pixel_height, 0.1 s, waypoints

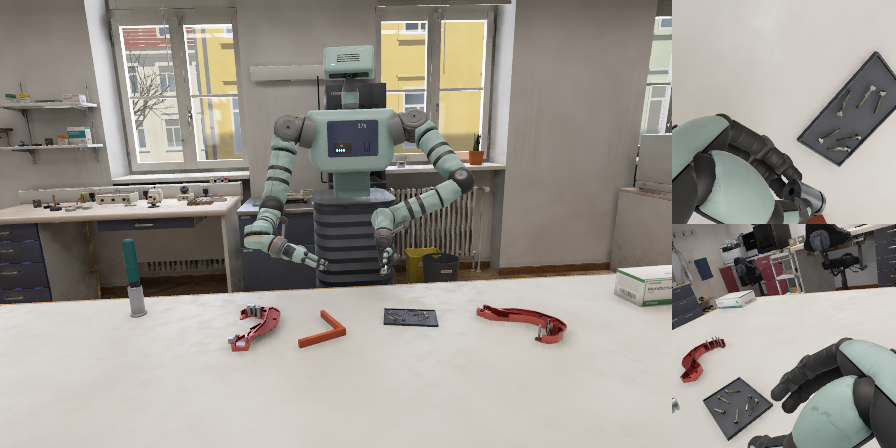R -53 359 1094, 81 48 33, 38 0 -93, 30, tips 12 18 104, 17 61 105, 3 61 105. L 138 399 1156, -20 8 -98, -1 -100 -8, 11, tips 13 -28 104, 18 -53 105, 4 -51 105. Base. Camera 515, -1 22 98, 100 3 0

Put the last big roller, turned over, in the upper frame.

R321263152503499492499t501499500i500500500m500500500 L378265118490525503489t500491498i499506498m501504498 B500500500
